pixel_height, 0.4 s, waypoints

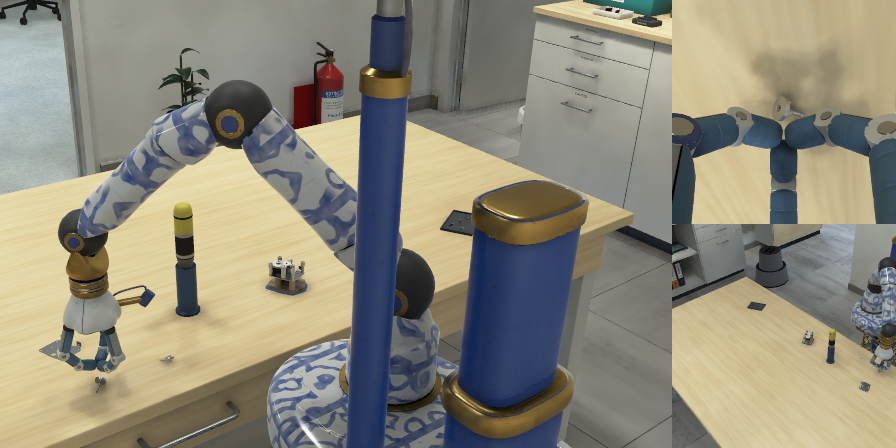R -371 845 1183, 0 100 0, -9 0 -100, 4, tips 0 -10 132, 8 5 132, -9 5 132. Base. Camera 884, 1 43 90, 100 -3 0

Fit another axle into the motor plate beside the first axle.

R097369034500500500501t500500500i501500500m499501500
